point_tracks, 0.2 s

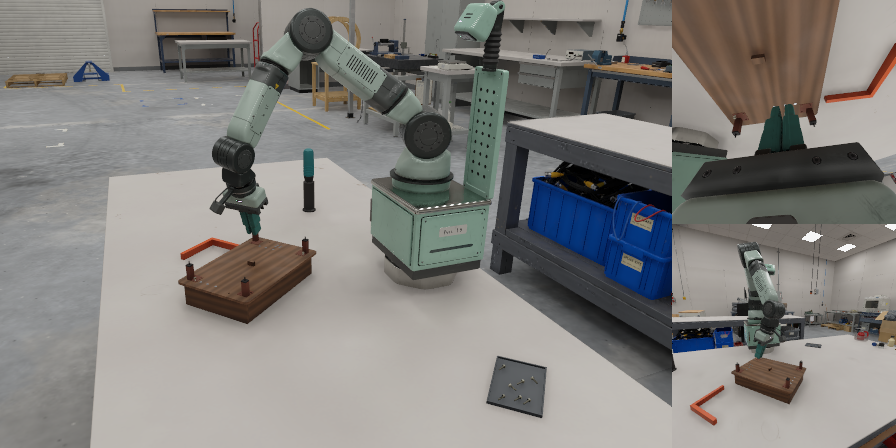R -211 10 1348, 10 75 66, -91 -19 36, 6. Camera 659, 1 -93 -37
0: (242.3, 189.7, 1.269)
1: (256.8, 227.9, 1.343)
2: (248.0, 225.9, 1.353)

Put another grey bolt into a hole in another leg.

0: (236.8, 188.8, 1.308)
1: (250.6, 226.3, 1.381)
2: (244.0, 225.0, 1.388)
